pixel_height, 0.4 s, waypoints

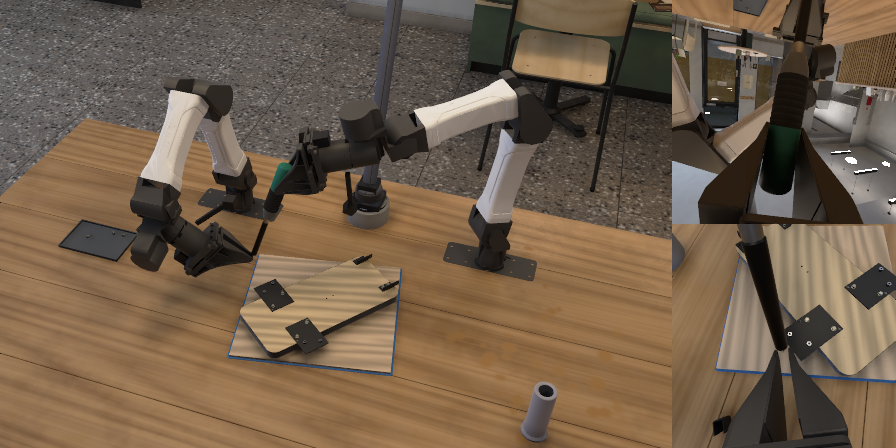R -167 1049 1148, 72 69 -1, 8 -10 -99, 10. L -93 882 1160, -97 24 2, -4 -8 -100, 30. Camera 1150, 1 64 77, 100 -1 0

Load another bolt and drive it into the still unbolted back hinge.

R242257095501501499500 L282180279500501500490
